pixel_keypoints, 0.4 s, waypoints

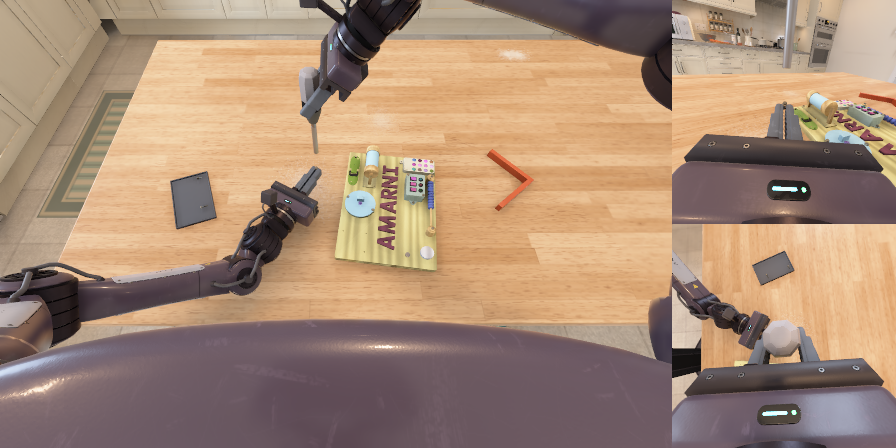R -49 -219 543, -58 38 72, 0 -89 46, 34. L -49 -118 706, 50 -77 40, 87 44 -23, 3. Base. Head 0 62. Camera 649, 0 -47 -89

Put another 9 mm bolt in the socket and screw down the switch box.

R512237498471322513472311484 L451478502485425501474418503 B500500500 E500499
